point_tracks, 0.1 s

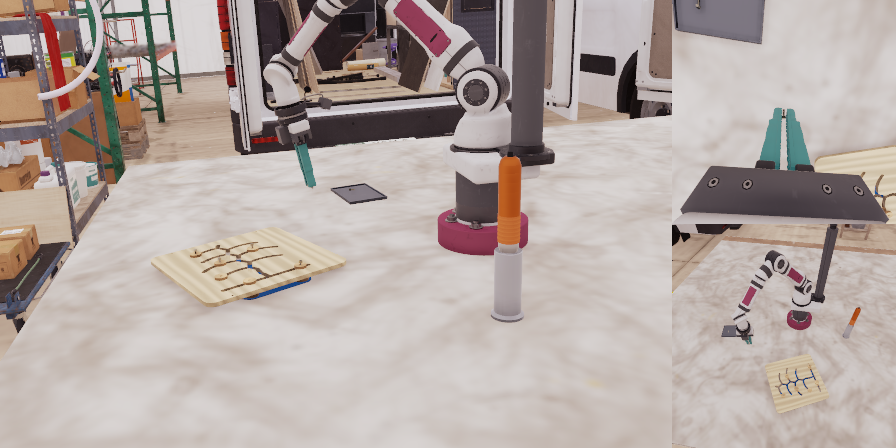R -58 -96 1463, 24 91 34, 36 24 -90, 6. Camera 443, -6 -95 -31
0: (294.9, 127.5, 1.422)
1: (307.0, 178.6, 1.475)
2: (310.9, 180.7, 1.451)

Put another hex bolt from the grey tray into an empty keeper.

0: (291.5, 127.4, 1.378)
1: (297.6, 182.3, 1.423)
2: (301.5, 184.1, 1.402)
